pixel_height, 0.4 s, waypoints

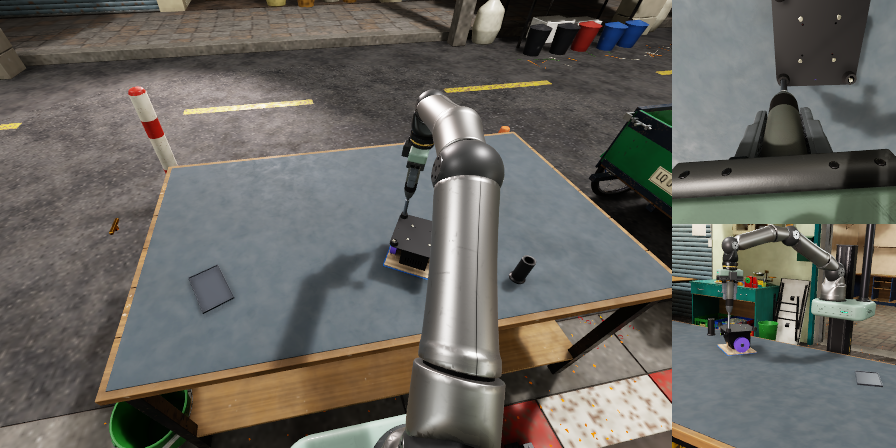R 225 572 746, -3 100 3, -33 2 -94, 35. Base. Camera 841, 0 71 70, 100 0 0

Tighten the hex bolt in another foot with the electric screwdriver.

R411179264500500500491
